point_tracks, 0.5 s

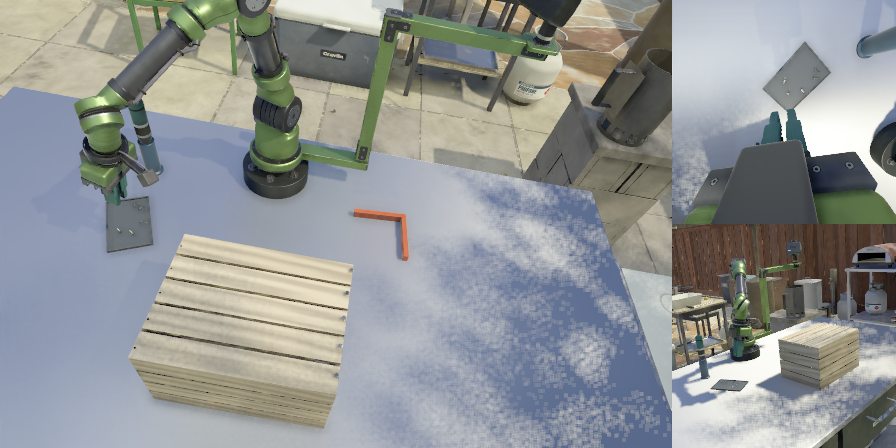R -435 -58 861, -29 52 80, 30 -75 59, 11. Camera 840, 12 -62 -77
0: (107.1, 154.4, 0.764)
1: (110.2, 199.3, 0.852)
2: (119.5, 188.1, 0.870)

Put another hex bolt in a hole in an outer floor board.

0: (108.3, 171.4, 0.839)
1: (115.2, 213.6, 0.925)
2: (128.6, 206.3, 0.942)
